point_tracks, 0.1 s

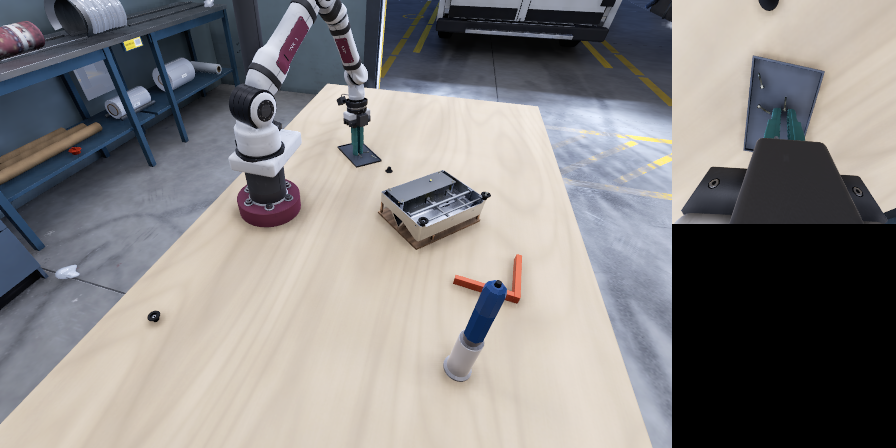R 75 -250 1149, 6 80 60, -86 35 -38, 9. Camera 591, 0 -75 -66
0: (356.0, 115.4, 1.078)
1: (360.3, 149.0, 1.155)
2: (353.3, 151.2, 1.144)

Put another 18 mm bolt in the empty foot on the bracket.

0: (356.0, 115.6, 1.078)
1: (359.9, 149.3, 1.155)
2: (353.6, 151.3, 1.145)
